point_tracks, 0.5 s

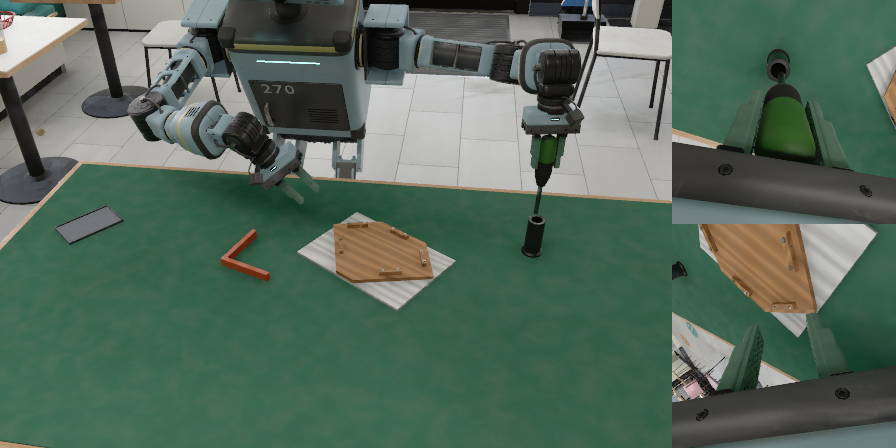R -69 -73 1554, 66 62 42, -75 52 42, 40. L 452 -134 1430, 3 86 50, -100 2 2, 36. Base. Camera 1752, -4 -81 -59
0: (269.5, 158.0, 1.503)
1: (315.0, 184.8, 1.541)
2: (296.4, 198.5, 1.566)
10: (552.0, 107.9, 1.370)
11: (531.3, 161.1, 1.431)
12: (557.5, 160.5, 1.430)
base: (0.000, 0.000, 0.000)

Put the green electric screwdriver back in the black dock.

0: (269.5, 158.1, 1.503)
1: (315.0, 184.8, 1.541)
2: (296.4, 198.6, 1.566)
10: (550.0, 129.1, 1.399)
11: (533.2, 180.3, 1.460)
12: (552.7, 179.8, 1.459)
